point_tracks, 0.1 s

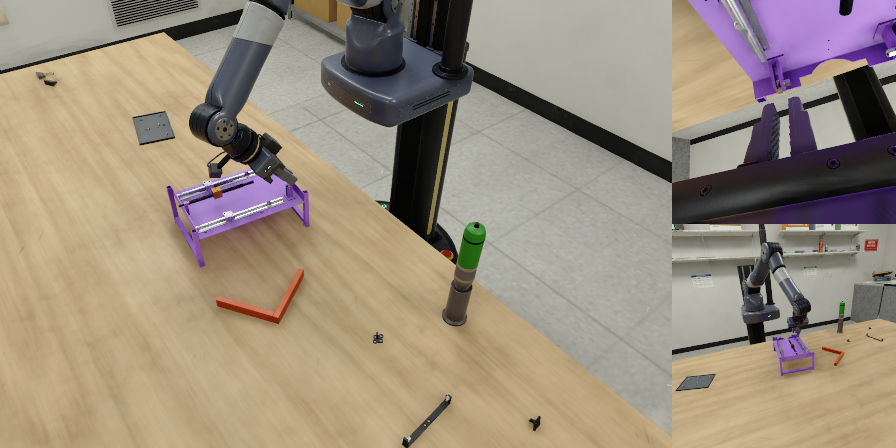R -101 -101 1166, 54 36 76, -50 -59 64, 12. Base. Camera 842, 1 -74 -67
0: (250.1, 149.7, 1.074)
1: (290.8, 179.4, 1.155)
2: (284.1, 171.5, 1.176)
base: (0.000, 0.000, 0.000)

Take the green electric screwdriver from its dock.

0: (248.4, 146.4, 1.067)
1: (289.4, 176.6, 1.148)
2: (282.7, 168.6, 1.168)
